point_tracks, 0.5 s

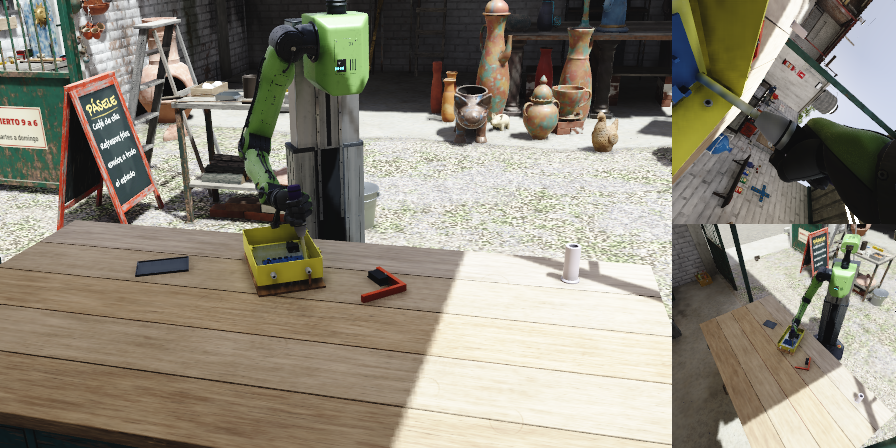R -117 -18 1792, -20 30 -93, 97 -7 -23, 0, tips 37 65 101, 20 34 73, 6 33 72, -9 30 65. Base. Camera 1590, -3 -93 -37
0: (301.4, 203.6, 1.904)
1: (286.2, 216.3, 1.794)
2: (293.5, 215.8, 1.789)
3: (0.037, 0.065, 0.101)
4: (0.020, 0.034, 0.073)
5: (0.006, 0.033, 0.072)
6: (-0.009, 0.030, 0.065)
base: (0.000, 0.000, 0.000)

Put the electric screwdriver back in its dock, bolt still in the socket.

0: (303.7, 205.2, 1.900)
1: (287.3, 219.4, 1.792)
2: (294.6, 219.4, 1.787)
3: (0.034, 0.073, 0.097)
4: (0.022, 0.045, 0.055)
5: (0.006, 0.045, 0.057)
6: (-0.009, 0.043, 0.050)
base: (0.000, 0.000, -0.001)
